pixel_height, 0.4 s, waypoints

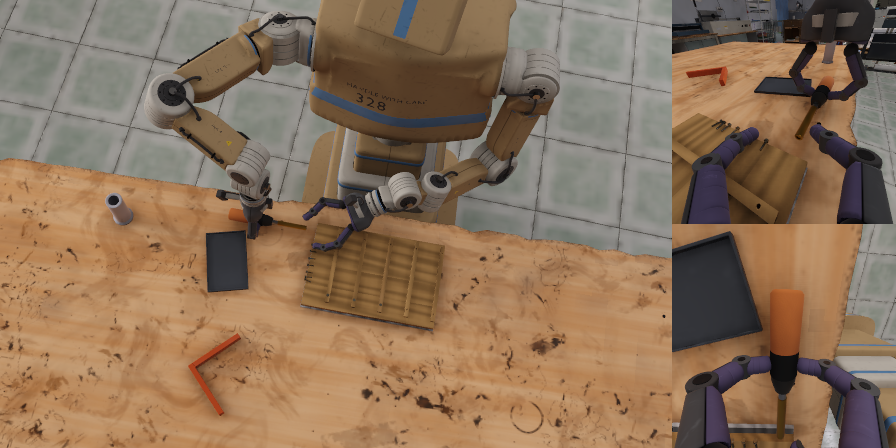R -148 1720 686, 1 100 0, 19 0 98, 23, tips 0 -20 130, 0 20 130. L -15 1694 650, -89 35 -29, -31 0 95, 59, tips 0 38 146, 0 -37 146. Base. Camera 1742, 2 93 37, 100 -2 0

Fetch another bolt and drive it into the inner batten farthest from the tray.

R257222023497500501485t500513493i500481490 L313230048500500500501t500500500 B500500500
